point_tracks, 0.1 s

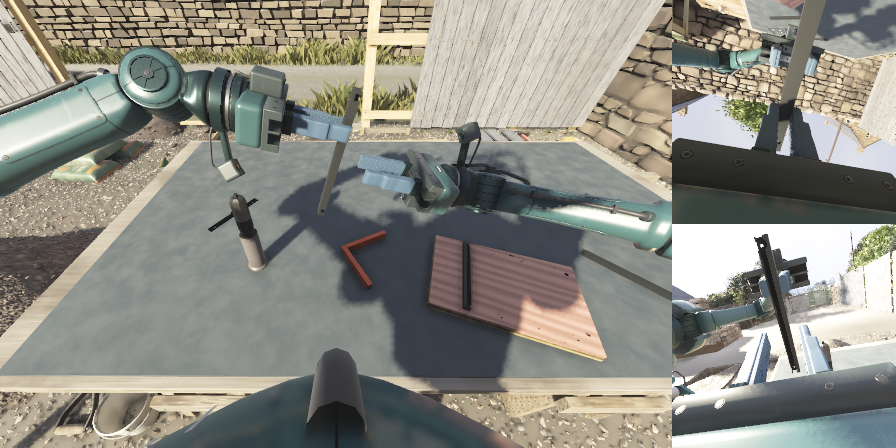R 50 -82 379, -96 -13 -24, -9 -68 73, 34. L 5 -125 332, 96 14 23, -8 -68 73, 13. Base. Head 0 43. Camera 501, 0 -73 -68
0: (437.1, 182.4, 0.408)
1: (371.8, 178.6, 0.359)
2: (365.1, 159.9, 0.399)
10: (243.6, 106.0, 0.304)
11: (337.6, 123.4, 0.345)
12: (339.9, 133.5, 0.320)
base: (0.000, 0.000, 0.000)
head: (0.002, 0.749)

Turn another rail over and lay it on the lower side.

0: (437.2, 182.4, 0.408)
1: (371.8, 178.6, 0.359)
2: (365.2, 159.9, 0.399)
10: (243.5, 106.2, 0.304)
11: (337.9, 125.4, 0.340)
12: (339.3, 131.6, 0.325)
base: (0.000, -0.003, 0.000)
head: (0.000, 0.749)
